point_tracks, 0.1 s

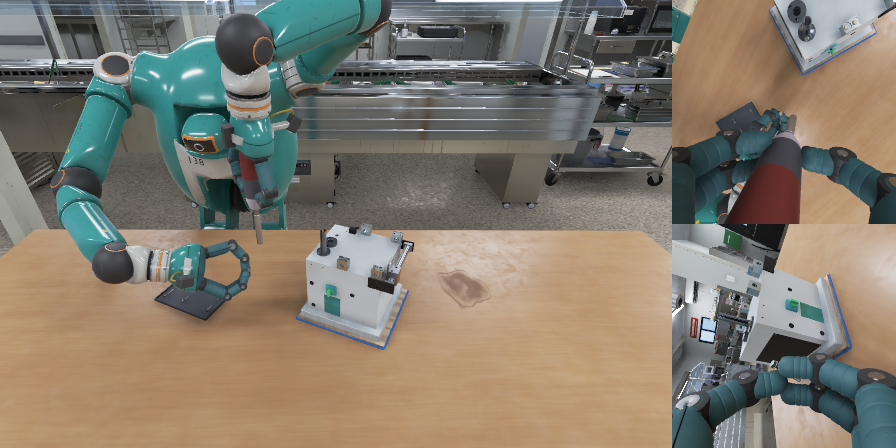R -168 93 733, 94 10 33, -15 98 13, 0, tips 0 -6 128, 12 4 130, -12 4 130. L -133 -45 618, -8 77 64, 54 57 -62, 21, tips 0 20 129, 12 -17 131, -12 -20 130. Base. Camera 607, 0 -84 -54
0: (184.5, 266.5, 0.693)
1: (250.4, 265.5, 0.731)
2: (249.2, 275.3, 0.734)
3: (0.000, -0.006, 0.128)
4: (0.012, 0.004, 0.130)
5: (-0.012, 0.004, 0.130)
10: (250.0, 128.5, 0.541)
11: (259.9, 202.3, 0.605)
12: (249.8, 189.2, 0.631)
13: (0.000, 0.020, 0.129)
14: (0.012, -0.017, 0.131)
15: (-0.012, -0.020, 0.130)
base: (0.000, 0.000, 0.000)

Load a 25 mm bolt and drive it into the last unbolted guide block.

0: (194.8, 273.0, 0.685)
1: (261.0, 264.3, 0.715)
2: (261.3, 274.8, 0.713)
3: (0.000, -0.005, 0.128)
4: (0.012, 0.004, 0.129)
10: (250.2, 127.9, 0.541)
11: (258.0, 199.4, 0.609)
12: (251.6, 191.1, 0.626)
13: (0.000, 0.007, 0.121)
14: (0.012, -0.006, 0.124)
15: (-0.012, -0.011, 0.125)
